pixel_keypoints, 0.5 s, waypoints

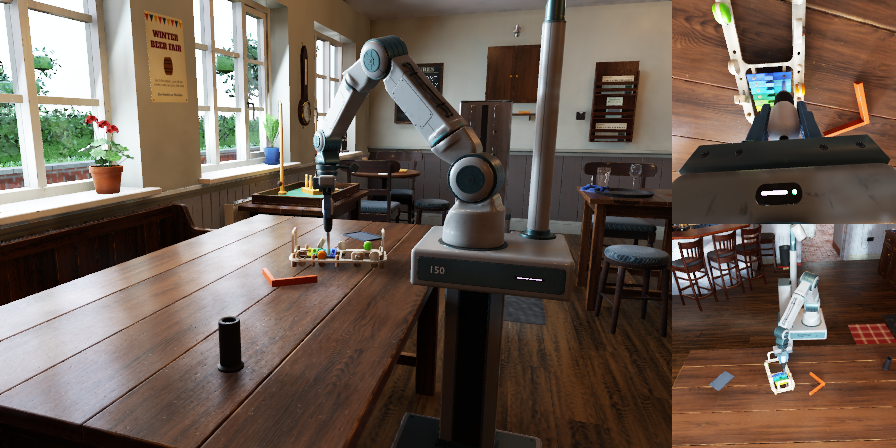R -26 -34 1600, 0 98 18, -4 18 -98, 34. Base. Camera 444, 0 -98 -19

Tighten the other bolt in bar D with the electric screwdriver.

R492425535491481508491480529 B500500500
